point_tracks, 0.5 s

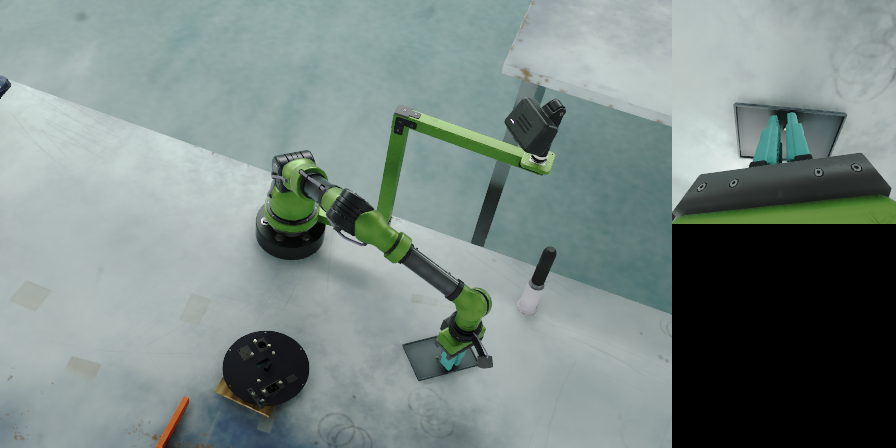R 252 299 1905, -11 63 77, -81 39 -44, 12. Camera 2383, 9 -66 -75
0: (462.0, 329.8, 1.813)
1: (455.3, 355.8, 1.912)
2: (444.2, 362.5, 1.898)

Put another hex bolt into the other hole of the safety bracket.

0: (461.1, 331.2, 1.818)
1: (454.2, 357.5, 1.916)
2: (443.9, 363.7, 1.903)
